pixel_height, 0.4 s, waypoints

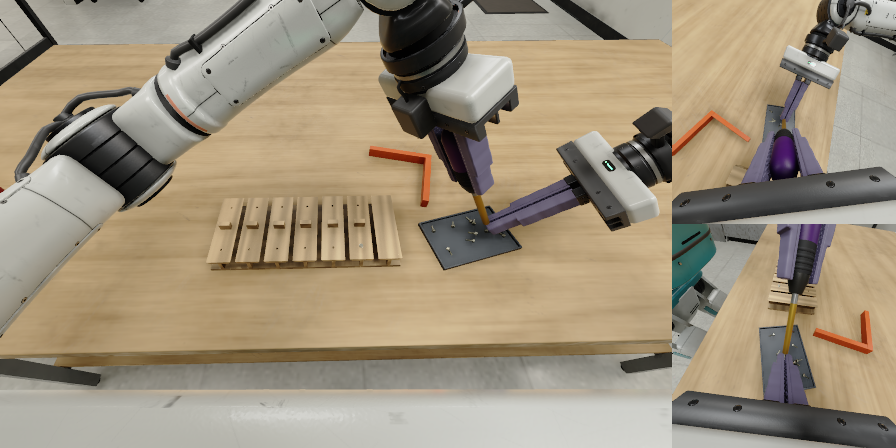R 265 371 262, -67 74 0, 0 0 100, 2. L 178 261 262, 55 84 0, 44 -29 -85, 31. Base. Camera 410, 0 82 58, 100 0 0

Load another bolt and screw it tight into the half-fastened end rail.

R494223039500500500515 L469175149500500500469 B500500500
